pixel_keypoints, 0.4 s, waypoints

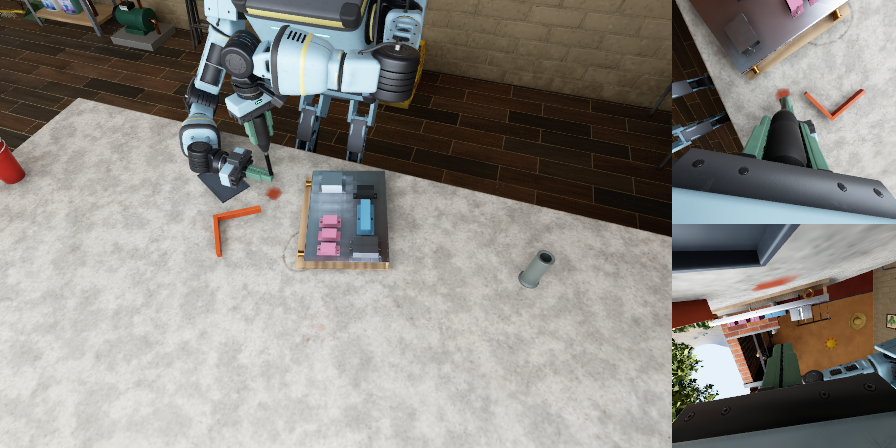R -187 -132 1066, 95 28 -13, 30 -77 56, 1. L -184 -220 943, 3 59 80, -73 57 -39, 37. Base. Camera 857, -3 -59 -81

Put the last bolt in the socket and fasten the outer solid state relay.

R393411500432430502433425498 L415302500416367511434363490 B500500500
